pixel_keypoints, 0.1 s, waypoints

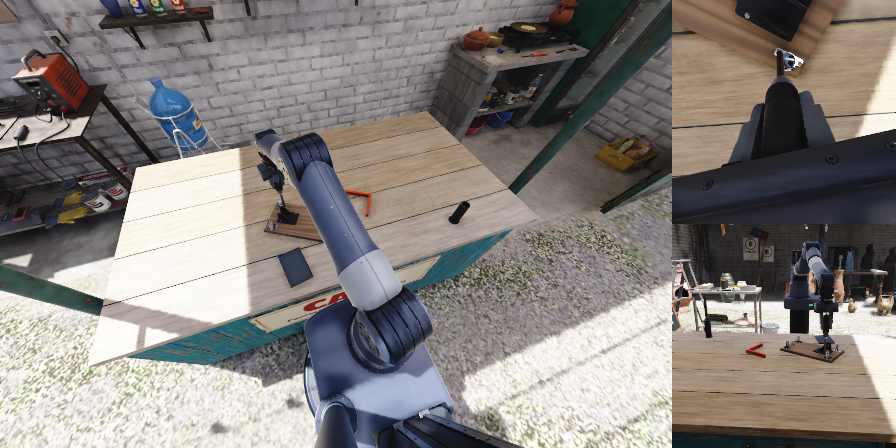R -243 -167 933, -8 46 89, -85 44 -31, 32. Base. Camera 1604, 0 -57 -82

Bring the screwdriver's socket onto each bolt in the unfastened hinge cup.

R436411505444438499439441510 B500500500
